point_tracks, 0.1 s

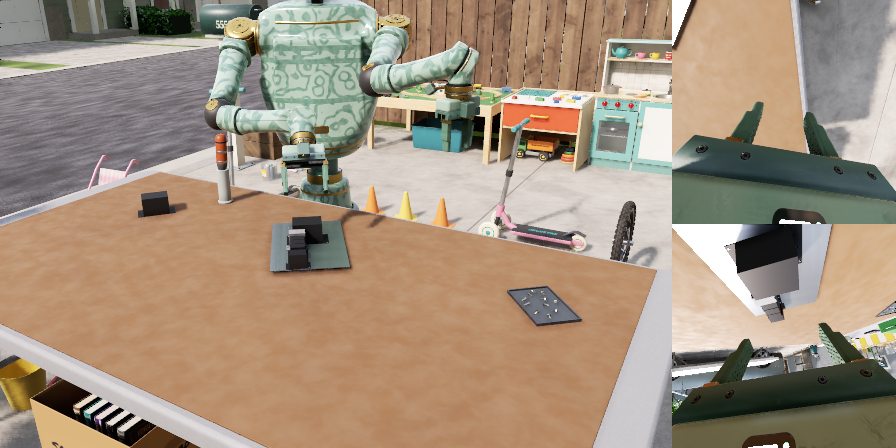R -78 -90 1604, 7 91 -40, 100 -5 5, 92. L 306 -202 1586, 2 93 37, 83 -22 52, 56. Base. Camera 662, -3 -93 -37
0: (302.5, 147.9, 1.653)
1: (283.1, 189.2, 1.601)
2: (326.5, 186.9, 1.607)
10: (457.5, 96.6, 1.542)
11: (465.8, 141.6, 1.606)
12: (444.0, 146.3, 1.567)
base: (0.000, 0.000, 0.000)

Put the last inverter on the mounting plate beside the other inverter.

0: (302.2, 144.4, 1.650)
1: (282.7, 185.7, 1.598)
2: (326.2, 183.4, 1.604)
10: (457.5, 92.4, 1.538)
11: (466.1, 137.6, 1.602)
12: (444.2, 142.3, 1.562)
